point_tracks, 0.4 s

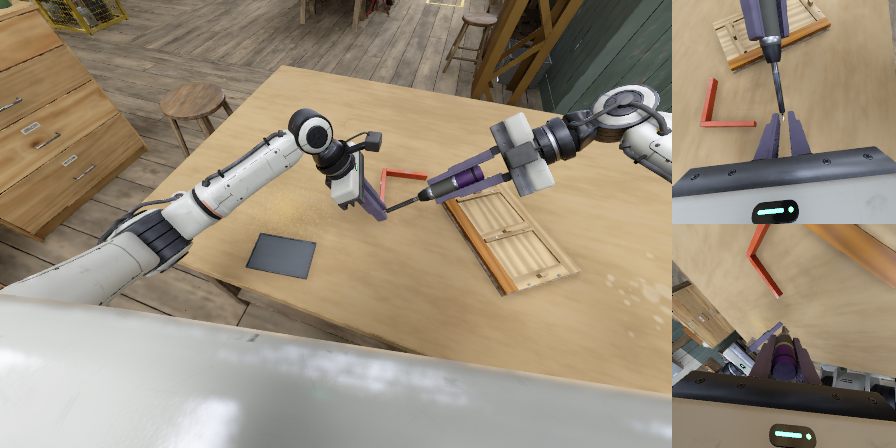R 211 -71 495, -74 33 59, 38 92 -3, 29. L 105 -29 569, 57 48 67, -5 84 -55, 16. Base. Camera 533, 0 -55 -84
0: (504.9, 160.7, 0.424)
1: (432.8, 177.7, 0.496)
2: (442.4, 199.8, 0.495)
10: (352.9, 180.5, 0.488)
11: (379.7, 216.9, 0.559)
12: (379.0, 204.6, 0.579)
base: (0.000, 0.000, 0.000)

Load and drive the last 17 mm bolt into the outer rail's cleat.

0: (505.6, 160.4, 0.424)
1: (436.0, 183.9, 0.495)
2: (439.9, 192.9, 0.494)
10: (351.4, 178.9, 0.485)
11: (378.5, 215.8, 0.555)
12: (377.8, 203.5, 0.575)
